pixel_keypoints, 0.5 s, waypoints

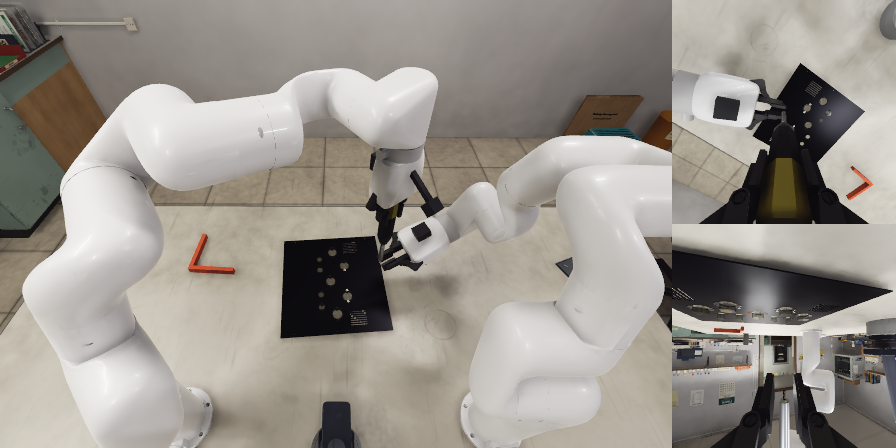R 136 90 829, -87 48 7, 34 71 -62, 20. L 112 -29 678, 0 66 75, -79 46 -41, 33. Camera 806, 0 -66 -75

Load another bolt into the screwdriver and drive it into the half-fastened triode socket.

R595519501552547500557561513 L551407527540478533547472513
